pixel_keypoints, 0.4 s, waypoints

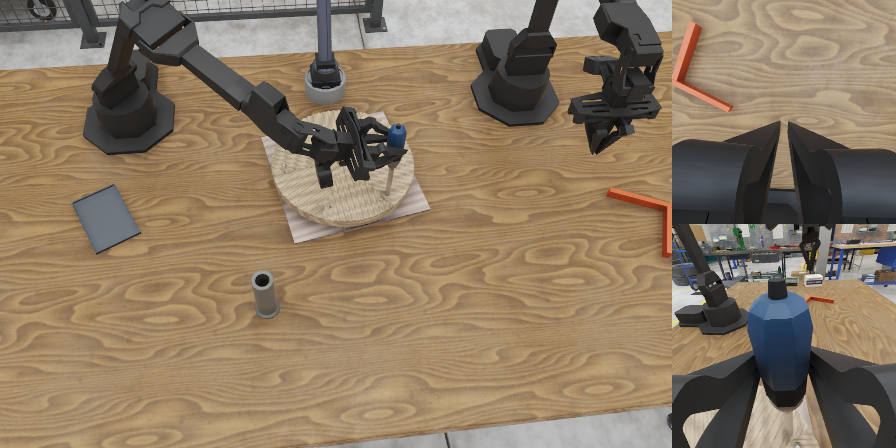R 116 -146 1043, 91 2 42, 23 81 -53, 31. L 488 -145 1046, -1 62 78, -99 8 -7, 6. Camera 1744, 2 -55 -84

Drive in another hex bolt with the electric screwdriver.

R504373499558370498565394503 L782308500747385500764383500
